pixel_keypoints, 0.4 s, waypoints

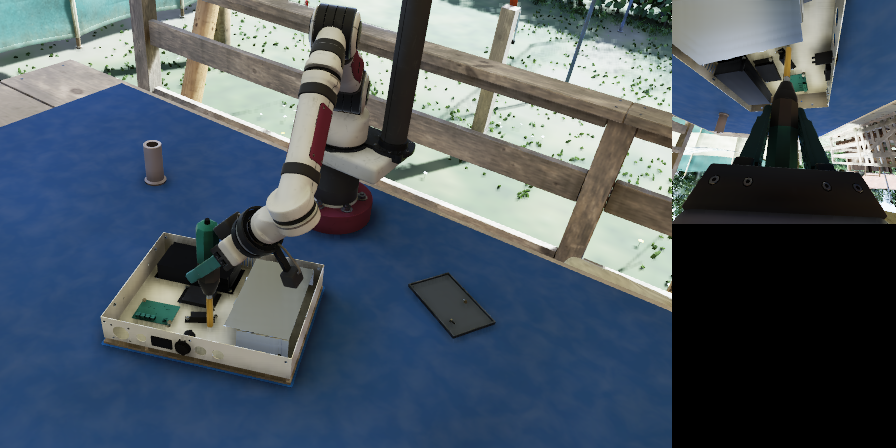R -208 69 952, -63 37 69, -52 46 -72, 34. Camera 768, 9 -81 -58

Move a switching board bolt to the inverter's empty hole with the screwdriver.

R407527503372561490363571516
